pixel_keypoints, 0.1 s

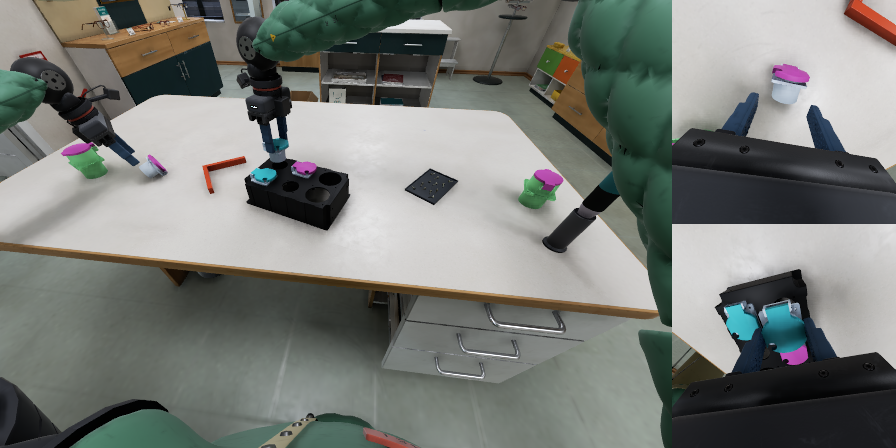R -153 -211 641, 0 72 70, 41 -63 66, 51. L -585 -196 702, 22 54 81, 62 57 -54, 65. Base. Camera 451, 1 -70 -72

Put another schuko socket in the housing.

R437307534435388517449377513 L251341501 B500500500
